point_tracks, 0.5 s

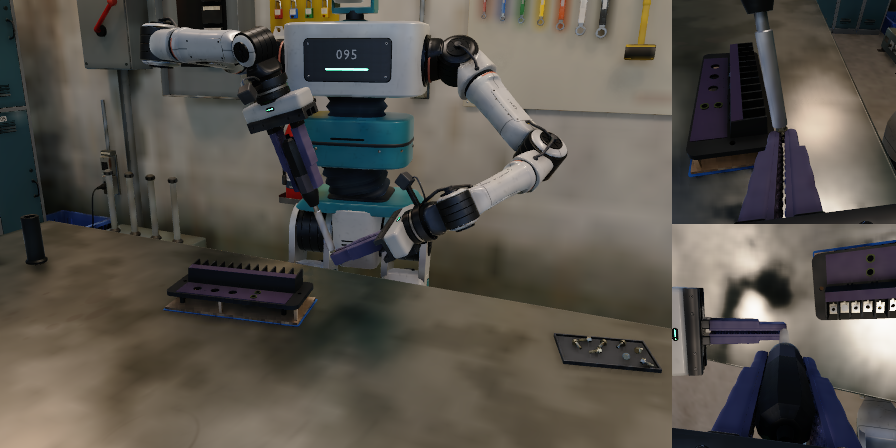R -54 -78 1088, 34 89 31, -82 12 55, 33. L 7 63 1131, -78 34 52, 37 -43 82, 4. Base. Camera 495, 0 -96 -29
0: (282.8, 121.1, 1.051)
1: (317.5, 179.1, 1.073)
2: (295.2, 183.6, 1.103)
10: (389.7, 235.0, 1.068)
11: (340.8, 252.3, 1.141)
12: (336.4, 258.0, 1.121)
base: (0.000, 0.000, 0.000)

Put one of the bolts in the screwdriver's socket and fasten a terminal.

0: (282.3, 122.4, 1.052)
1: (310.3, 180.6, 1.091)
2: (300.5, 184.6, 1.089)
10: (389.7, 234.6, 1.068)
11: (340.2, 251.9, 1.139)
12: (336.5, 256.8, 1.122)
